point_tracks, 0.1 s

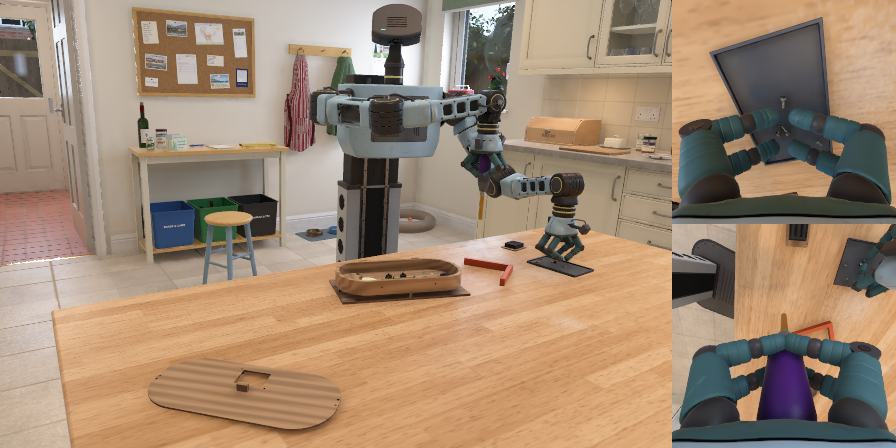R 428 -126 1509, -1 97 24, 70 18 -70, 0, tips 19 -5 106, 19 7 106, -19 15 108, -19 -14 108. L 629 107 1477, -1 97 22, -93 7 -35, 8, tips 19 12 109, 19 -12 109, -19 -12 109, -19 12 109. Base. Camera 1228, 2 -97 -25
0: (486.2, 137.6, 1.481)
1: (479.8, 179.1, 1.516)
2: (485.9, 179.9, 1.502)
3: (0.019, -0.005, 0.106)
4: (0.019, 0.007, 0.106)
5: (-0.019, 0.015, 0.108)
6: (-0.019, -0.014, 0.108)
10: (561.7, 219.5, 1.451)
11: (553.3, 261.4, 1.473)
12: (560.9, 260.5, 1.482)
13: (0.019, 0.012, 0.109)
14: (0.019, -0.012, 0.109)
15: (-0.019, -0.012, 0.109)
16: (-0.019, 0.012, 0.109)
base: (0.000, 0.000, 0.000)

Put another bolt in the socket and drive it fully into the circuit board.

0: (486.2, 137.3, 1.481)
1: (479.8, 178.8, 1.516)
2: (486.0, 179.6, 1.502)
3: (0.019, 0.002, 0.100)
4: (0.019, -0.004, 0.096)
5: (-0.019, -0.001, 0.095)
6: (-0.019, 0.001, 0.096)
10: (560.8, 224.7, 1.455)
11: (552.2, 266.4, 1.477)
12: (560.1, 265.5, 1.486)
